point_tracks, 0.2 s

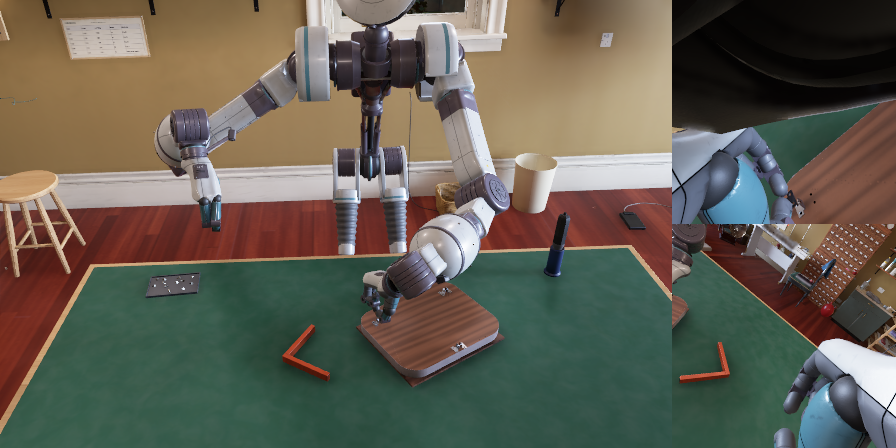R -301 3 1401, 3 84 54, 24 51 -82, 9, tips 24 37 133, 26 79 135, 9 54 93. L 100 229 1429, -12 83 54, 47 53 -71, 0, tips 25 -45 133, 28 -69 136, 8 -56 79. Base. Camera 1795, -3 -85 -53
0: (206.4, 181.5, 1.336)
1: (213.6, 221.1, 1.413)
2: (214.3, 227.1, 1.389)
3: (0.024, 0.037, 0.133)
4: (0.026, 0.079, 0.135)
5: (0.009, 0.054, 0.093)
10: (382.5, 276.4, 1.364)
11: (376.5, 315.8, 1.422)
12: (372.4, 310.7, 1.436)
13: (0.025, -0.045, 0.133)
14: (0.028, -0.069, 0.136)
15: (0.008, -0.056, 0.079)
base: (0.000, 0.000, 0.000)

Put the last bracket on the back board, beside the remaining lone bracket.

0: (206.5, 181.5, 1.336)
1: (213.7, 221.1, 1.413)
2: (214.4, 227.1, 1.389)
10: (384.3, 275.6, 1.371)
11: (378.3, 314.8, 1.429)
12: (374.2, 309.8, 1.443)
13: (0.025, -0.048, 0.132)
14: (0.028, -0.065, 0.133)
15: (0.009, -0.056, 0.079)
